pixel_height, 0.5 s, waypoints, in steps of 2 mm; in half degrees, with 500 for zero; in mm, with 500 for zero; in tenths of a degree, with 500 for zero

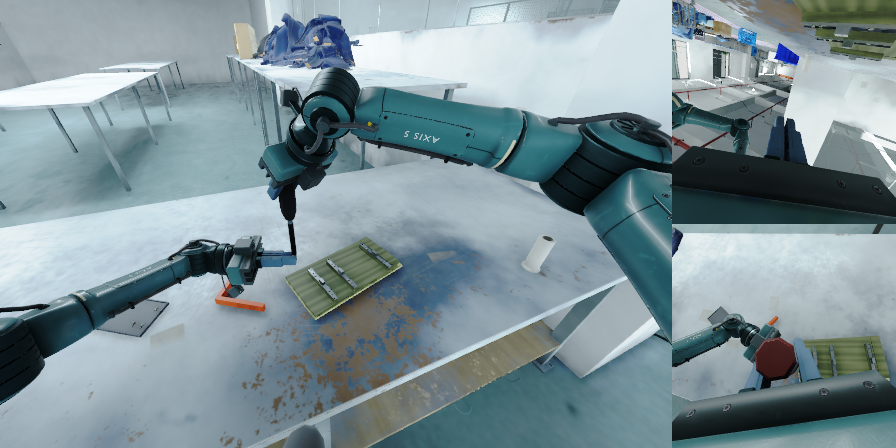R -99 216 424, -45 77 45, 71 0 71, 30. L -99 383 415, 100 0 2, -2 0 100, 2. Base. Camera 1308, 0 57 82, 100 0 0

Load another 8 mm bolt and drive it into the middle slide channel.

R282189545500500500471 L290260458500500499498 B500500500
